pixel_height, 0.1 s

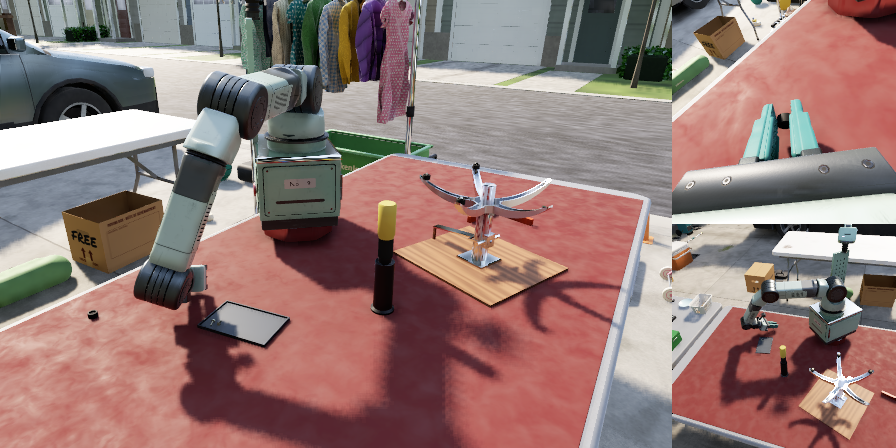R -302 508 895, -9 43 90, 100 1 10, 18. Camera 548, 0 40 92, 100 -1 0

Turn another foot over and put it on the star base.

R198262068495496504496
